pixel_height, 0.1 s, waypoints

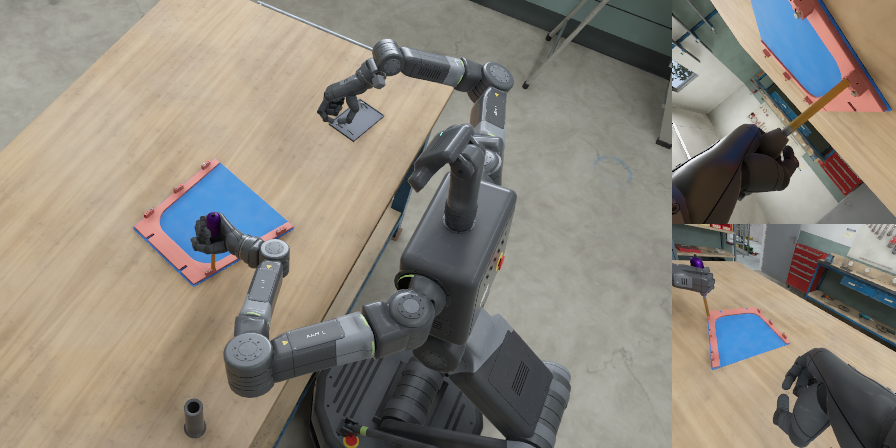R 171 1438 1370, -3 94 -34, -100 0 9, 0, tips 17 36 106, 19 58 108, 6 43 74, -10 40 66, -21 39 60. L -170 1475 1004, -99 9 -14, 13 -16 -98, 0, tips 36 -63 103, 20 -36 71, 5 -35 71, -9 -30 66, -21 -29 65. Base. Camera 1631, 10 80 59, 99 -12 0

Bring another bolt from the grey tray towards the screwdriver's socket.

R334124194499500500500t500500500i499500500m500500500r500500500l500500499 L185238161499497499500t499498499i502492486m501490484r499487487l499490483 B500500500
